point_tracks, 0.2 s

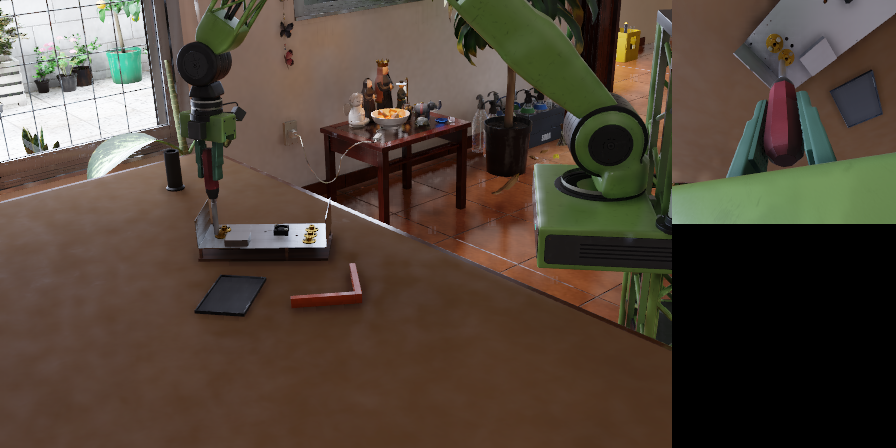R -262 -94 1687, 0 95 32, 86 17 -48, 28. Base. Camera 725, -4 -92 -39
0: (206.7, 121.3, 1.648)
1: (200.5, 176.5, 1.698)
2: (218.7, 179.6, 1.675)
base: (0.000, 0.000, 0.000)

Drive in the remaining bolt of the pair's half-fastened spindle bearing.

0: (206.7, 122.7, 1.649)
1: (205.9, 178.8, 1.693)
2: (213.5, 180.1, 1.683)
